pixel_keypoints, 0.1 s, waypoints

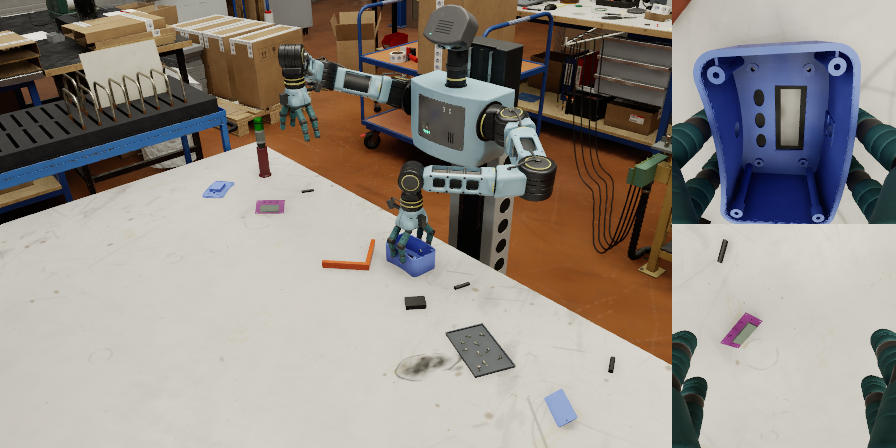R -110 -284 1754, 6 86 51, 60 37 -70, 112, tips 19 -66 131, 19 66 131, -19 66 131, -19 -66 131. L 206 70 1597, 6 86 51, 80 -35 49, 75, tips 19 45 131, 19 -46 131, -19 -46 131, -19 45 131. Base. Camera 929, -6 -86 -51

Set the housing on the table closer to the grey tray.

R459300500 L574480500584528498563544502t500483499i500529497m500529497r500472497 B500500500
